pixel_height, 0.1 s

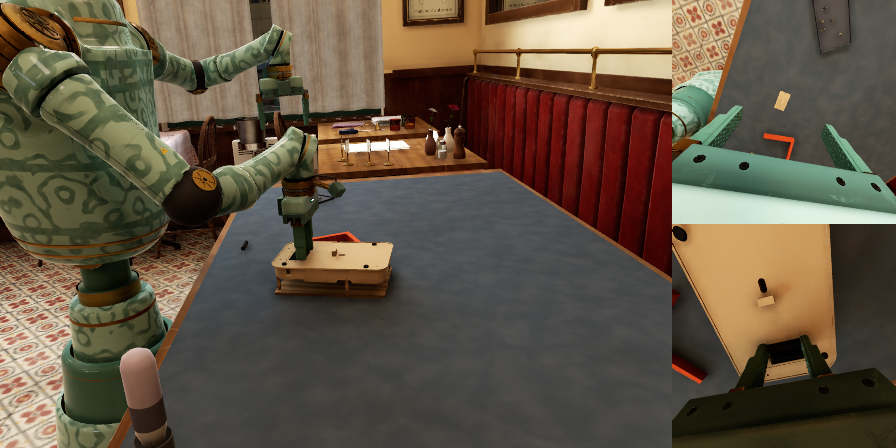R -91 391 1025, 0 100 0, -20 0 -98, 45. L -152 180 1458, 0 100 0, 96 0 30, 110. Base. Camera 465, -2 31 95, 100 6 0

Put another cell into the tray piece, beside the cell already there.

R304249072500500500490 L284122285 B500500500
